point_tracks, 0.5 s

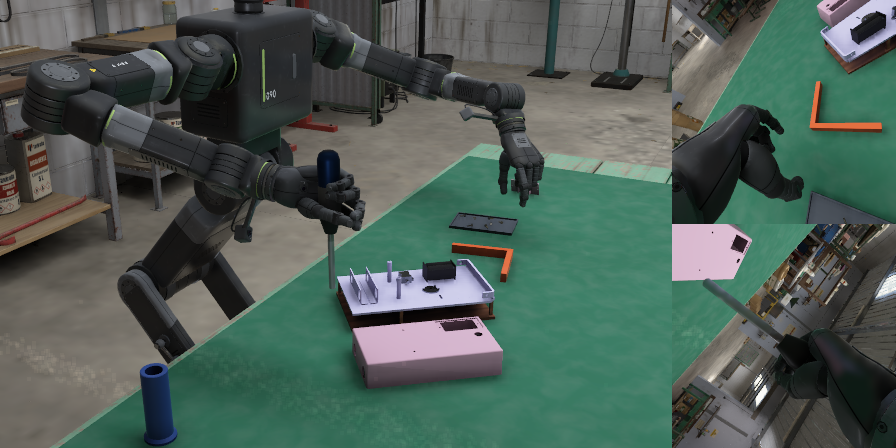R 19 -5 1210, 51 39 -77, 85 -9 52, 0, tips 16 47 122, 23 58 124, 5 52 124, -10 37 75, -22 36 73. L 391 -63 1791, -2 93 35, -31 -34 89, 45, tips 15 -5 122, 15 -88 124, 7 -43 75, -10 -40 66, -21 -39 59. Base. Camera 719, -1 -93 -37
0: (308.4, 191.1, 1.301)
1: (342.2, 220.5, 1.204)
2: (353.5, 219.3, 1.215)
3: (0.016, 0.047, 0.122)
4: (0.023, 0.058, 0.124)
5: (0.005, 0.052, 0.124)
6: (-0.010, 0.037, 0.075)
7: (-0.022, 0.036, 0.073)
10: (517.8, 141.7, 1.749)
11: (505.1, 190.0, 1.820)
12: (519.9, 199.2, 1.762)
13: (0.015, -0.005, 0.122)
14: (0.015, -0.088, 0.124)
15: (0.007, -0.043, 0.075)
16: (-0.010, -0.040, 0.066)
17: (-0.021, -0.039, 0.059)
base: (0.000, 0.000, 0.000)

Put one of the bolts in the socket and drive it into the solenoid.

0: (308.0, 189.6, 1.302)
1: (341.6, 219.3, 1.205)
2: (353.1, 218.1, 1.216)
3: (0.016, 0.052, 0.121)
4: (0.023, 0.057, 0.124)
5: (0.005, 0.049, 0.123)
6: (-0.010, 0.041, 0.066)
7: (-0.021, 0.039, 0.060)
10: (509.9, 144.3, 1.870)
11: (493.8, 192.3, 1.916)
12: (504.0, 196.6, 1.887)
13: (0.017, -0.025, 0.107)
14: (0.017, -0.067, 0.108)
15: (0.007, -0.043, 0.074)
